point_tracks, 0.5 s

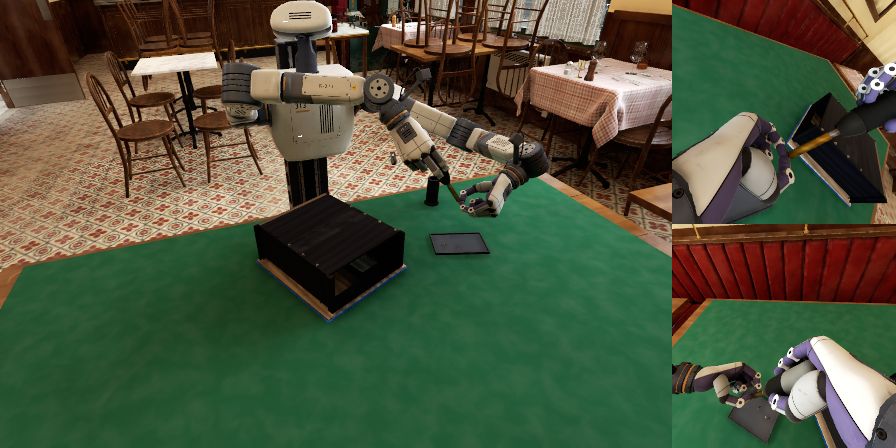R 243 -137 930, 61 53 59, 15 65 -75, 25, tips 15 24 124, 24 62 126, 6 65 125, -11 44 56, -22 41 51. L 315 -50 1018, -89 22 40, 9 -77 63, 0, tips 18 -39 106, 20 -51 107, 7 -45 65, -10 -43 57, -22 -42 52. Base. Camera 1441, -4 -83 -55
0: (412.5, 131.3, 0.860)
1: (434.4, 160.2, 0.947)
2: (441.0, 170.4, 0.913)
3: (0.015, 0.024, 0.124)
4: (0.024, 0.062, 0.126)
5: (0.006, 0.065, 0.125)
6: (-0.011, 0.044, 0.056)
7: (-0.022, 0.041, 0.051)
10: (506.1, 192.1, 0.970)
11: (456.3, 200.8, 1.024)
12: (457.1, 206.5, 1.011)
13: (0.018, -0.039, 0.106)
14: (0.020, -0.051, 0.107)
15: (0.007, -0.045, 0.065)
16: (-0.010, -0.043, 0.057)
17: (-0.022, -0.042, 0.052)
base: (0.000, 0.000, 0.000)

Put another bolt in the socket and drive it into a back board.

0: (412.4, 130.7, 0.859)
1: (435.3, 161.3, 0.941)
2: (439.8, 168.2, 0.919)
3: (0.017, 0.048, 0.117)
4: (0.022, 0.052, 0.123)
5: (0.006, 0.052, 0.120)
6: (-0.011, 0.044, 0.055)
7: (-0.021, 0.041, 0.051)
10: (507.2, 193.3, 0.973)
11: (457.6, 201.9, 1.027)
12: (458.4, 207.6, 1.015)
13: (0.019, -0.041, 0.105)
14: (0.020, -0.049, 0.106)
15: (0.007, -0.044, 0.068)
16: (-0.010, -0.042, 0.060)
17: (-0.021, -0.040, 0.054)
